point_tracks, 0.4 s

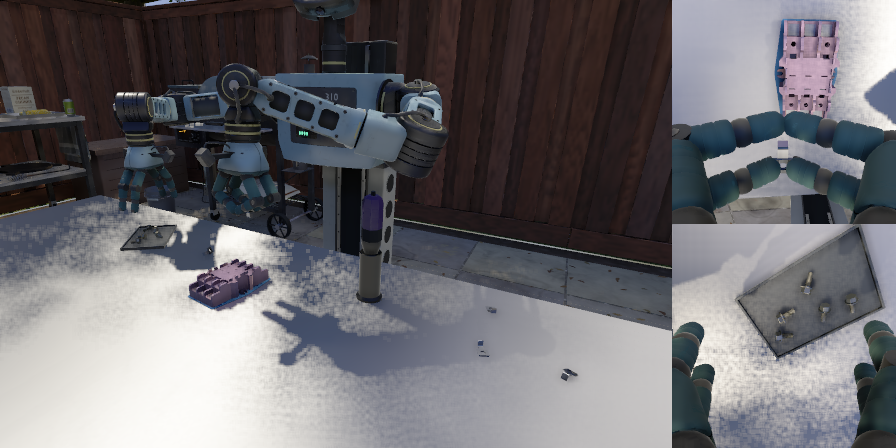R -465 -62 993, -1 94 34, -34 32 -89, 112, tips 19 -66 131, 19 66 131, -19 66 131, -19 -66 131. L -162 -12 710, -4 96 28, -81 -19 55, 0, tips 19 7 109, 19 -7 108, -19 -10 109, -19 9 109. Base. Camera 375, 1 -94 -34
0: (141.0, 149.8, 0.952)
1: (167.3, 191.5, 1.051)
2: (127.4, 205.4, 0.935)
3: (0.019, -0.066, 0.131)
4: (0.019, 0.066, 0.131)
5: (-0.019, 0.066, 0.131)
6: (-0.019, -0.066, 0.131)
10: (242.3, 148.2, 0.676)
11: (240.3, 215.3, 0.715)
12: (248.0, 217.3, 0.704)
13: (0.019, 0.007, 0.109)
14: (0.019, -0.007, 0.108)
15: (-0.019, -0.010, 0.109)
16: (-0.019, 0.009, 0.109)
base: (0.000, 0.000, 0.000)

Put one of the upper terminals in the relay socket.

0: (141.1, 149.8, 0.952)
1: (167.3, 191.5, 1.051)
2: (127.4, 205.4, 0.934)
10: (239.2, 165.8, 0.690)
11: (237.3, 230.4, 0.730)
12: (244.7, 232.8, 0.719)
13: (0.019, 0.007, 0.108)
14: (0.019, -0.005, 0.107)
15: (-0.019, -0.009, 0.108)
16: (-0.019, 0.007, 0.108)
